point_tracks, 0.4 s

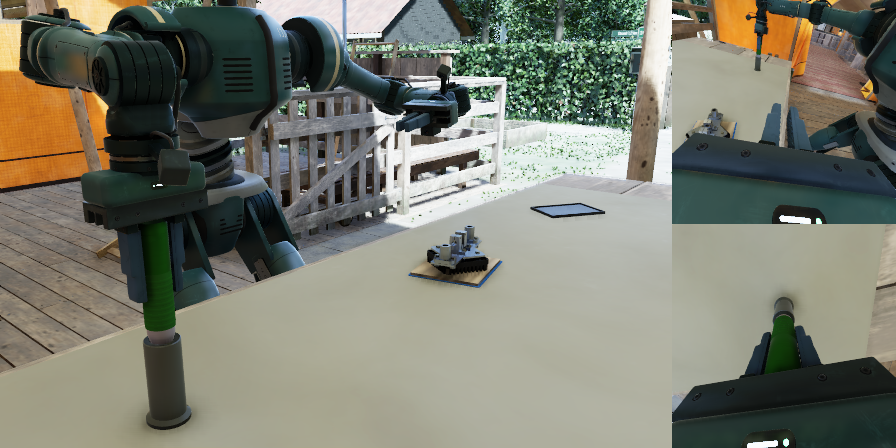R -185 61 628, 1 96 26, -67 20 -71, 32. L 142 -201 1250, -63 38 -68, -77 -16 62, 11. Base. Camera 379, -1 -96 -26
0: (143.7, 167.2, 0.597)
1: (176.4, 276.0, 0.646)
2: (132.1, 289.8, 0.610)
10: (434.7, 109.8, 1.331)
11: (398.1, 124.2, 1.259)
12: (410.7, 125.2, 1.240)
base: (0.000, 0.000, 0.000)

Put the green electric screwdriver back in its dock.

0: (144.5, 169.8, 0.598)
1: (164.2, 282.4, 0.636)
2: (147.0, 287.8, 0.622)
10: (434.8, 109.9, 1.331)
11: (398.1, 124.3, 1.259)
12: (410.8, 125.2, 1.240)
